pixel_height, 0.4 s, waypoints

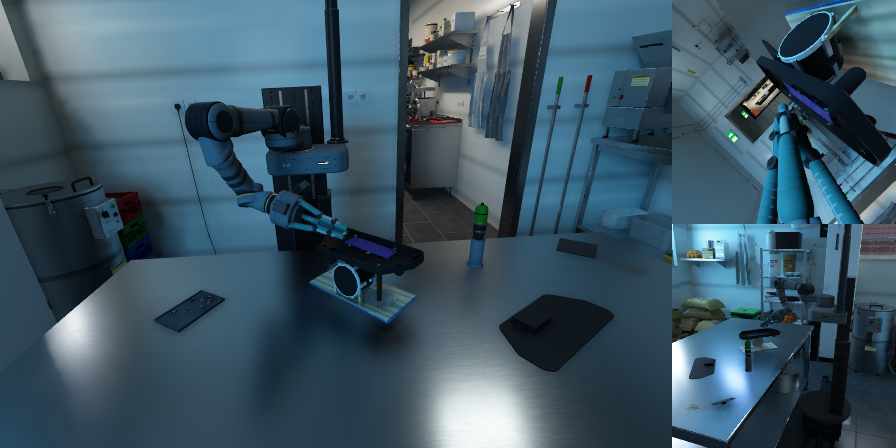R -1 339 789, 89 27 -38, -25 96 10, 12. Base. Camera 512, -2 37 93, 100 5 0

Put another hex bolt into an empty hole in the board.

R342234161500500497496 B500500500
